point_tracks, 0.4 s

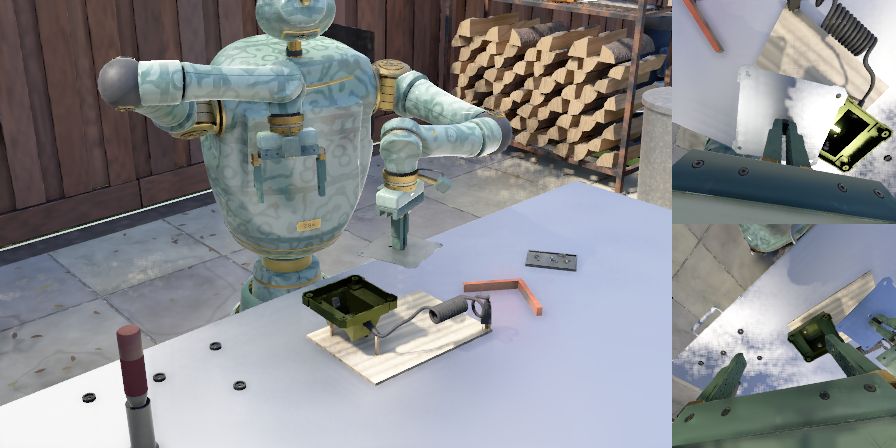R -87 -60 1619, 6 97 24, 97 -11 23, 110. L 126 36 1660, 2 91 41, -54 35 -77, 7. Base. Camera 1623, -2 -92 -40
0: (285.8, 130.4, 1.590)
1: (257.0, 195.7, 1.604)
2: (322.7, 188.5, 1.634)
10: (399.5, 184.7, 1.611)
11: (395.4, 243.6, 1.649)
12: (402.0, 238.6, 1.670)
base: (0.000, 0.000, 0.000)

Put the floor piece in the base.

0: (285.5, 130.6, 1.590)
1: (256.9, 195.8, 1.605)
2: (322.6, 188.6, 1.634)
10: (364.6, 197.6, 1.550)
11: (360.9, 257.5, 1.592)
12: (368.3, 254.3, 1.605)
